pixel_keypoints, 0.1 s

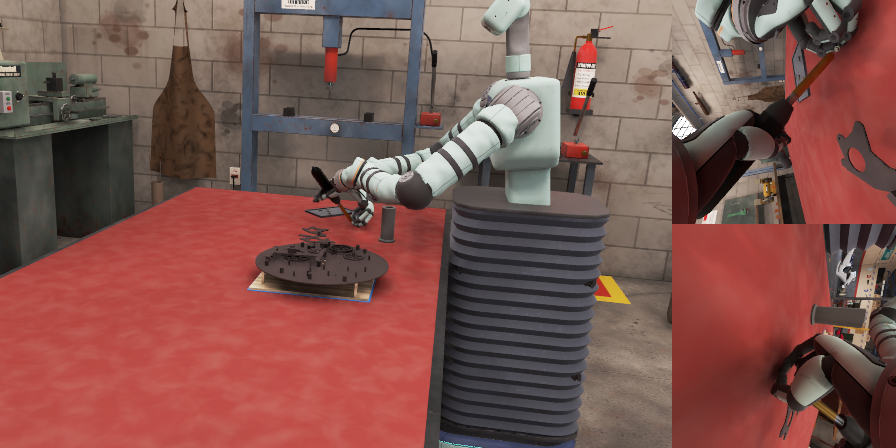R 51 4 2003, -66 75 -2, 43 35 -83, 0, tips 15 34 90, 17 45 91, 6 38 53. L -55 -68 1928, -76 58 28, -3 41 -91, 0, tips 15 -58 96, 17 -62 106, 4 -32 101. Base. Camera 501, 5 -97 -25

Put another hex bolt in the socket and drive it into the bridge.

R541458500514500500517503500t501509496i501491495m500500500 L511429500480467500481463500t503477481i500509498m501504498
